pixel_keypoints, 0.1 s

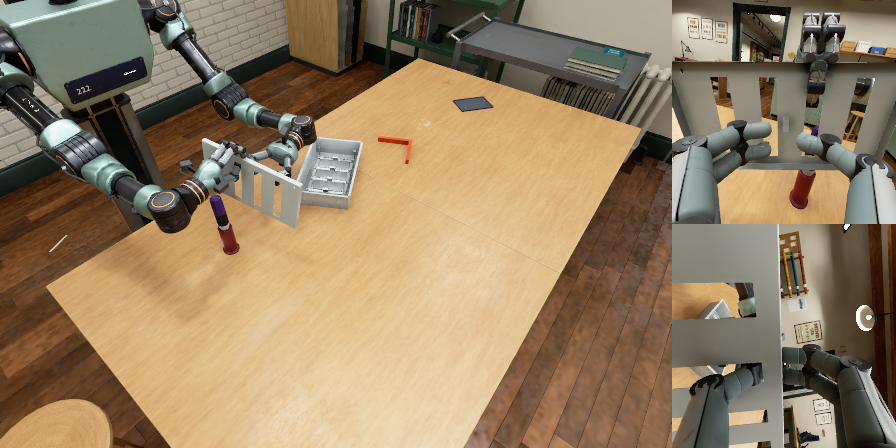R -229 -176 950, 52 -64 56, 9 -61 -78, 0, tips 0 -8 128, 12 3 129, -12 3 129. L -199 -125 1014, -44 66 -61, -89 -40 22, 24, tips 0 21 129, 12 -20 130, -12 -20 130. Base. Camera 877, -1 -69 -72

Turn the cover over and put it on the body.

R372434499407396500406387500t500510493i500491494m500492495 L445395494412427493429438492t500500500i500500500m500500500 B500500500
